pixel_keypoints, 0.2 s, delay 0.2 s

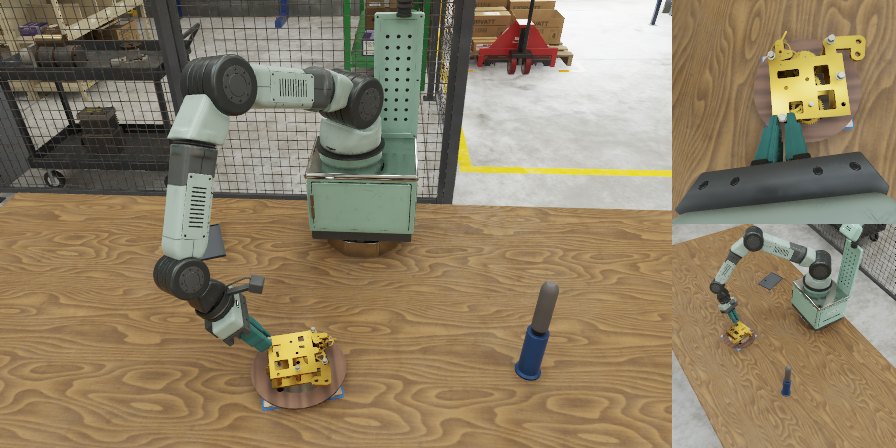R -142 224 990, 52 62 59, 25 55 -80, 11. Camera 806, -3 -82 -57

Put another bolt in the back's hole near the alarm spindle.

R386622500425659506428684494
